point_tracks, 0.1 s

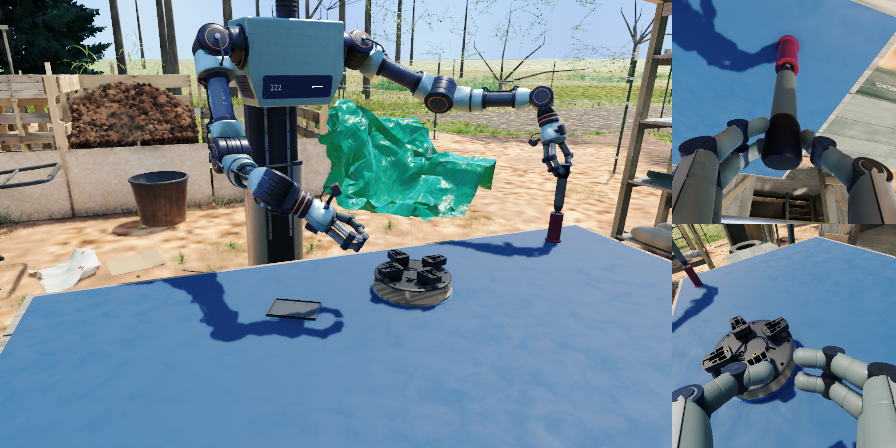R 67 33 1048, 87 47 17, -5 42 -91, 16, tips 0 -17 129, 12 16 131, -12 16 131. L 700 -167 1436, 23 97 -11, 86 -15 49, 26, tips 0 22 145, 12 -21 146, -12 -21 146. Base. Camera 1289, 0 -95 -32
0: (318.1, 212.6, 1.028)
1: (364.6, 234.3, 1.064)
2: (364.7, 241.5, 1.031)
3: (0.000, -0.017, 0.129)
4: (0.012, 0.016, 0.131)
5: (-0.012, 0.016, 0.131)
10: (551.0, 132.2, 1.449)
11: (566.3, 168.3, 1.447)
12: (557.2, 169.6, 1.425)
13: (0.000, 0.022, 0.145)
14: (0.012, -0.021, 0.146)
15: (-0.012, -0.021, 0.146)
base: (0.000, 0.000, 0.000)

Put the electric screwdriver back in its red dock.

0: (318.0, 212.6, 1.028)
1: (364.5, 234.2, 1.064)
2: (364.6, 241.5, 1.031)
10: (551.0, 131.7, 1.449)
11: (564.9, 168.0, 1.444)
12: (558.7, 169.0, 1.428)
13: (0.000, 0.001, 0.136)
14: (0.012, -0.004, 0.140)
15: (-0.012, -0.004, 0.140)
